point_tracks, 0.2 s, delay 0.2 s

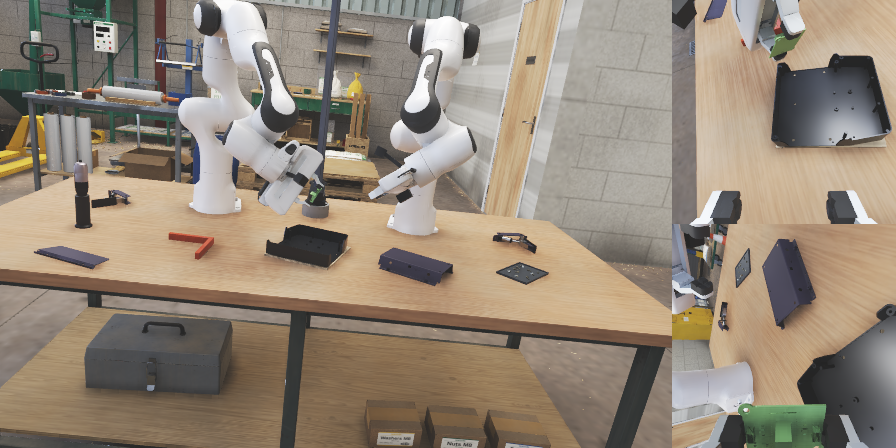R -63 -83 1371, 78 56 27, -56 82 -10, 44. L 108 -79 1324, -84 48 26, 27 -5 96, 52. Camera 527, 10 -95 -30
0: (276.9, 167.4, 1.339)
1: (318.6, 183.7, 1.374)
2: (305.7, 202.5, 1.368)
10: (414.9, 170.7, 1.293)
11: (378.0, 193.7, 1.359)
12: (372.8, 193.5, 1.290)

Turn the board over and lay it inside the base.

0: (281.2, 166.0, 1.349)
1: (318.3, 187.9, 1.394)
2: (307.6, 202.2, 1.374)
10: (422.4, 168.2, 1.292)
11: (391.2, 198.8, 1.358)
12: (381.9, 194.3, 1.294)
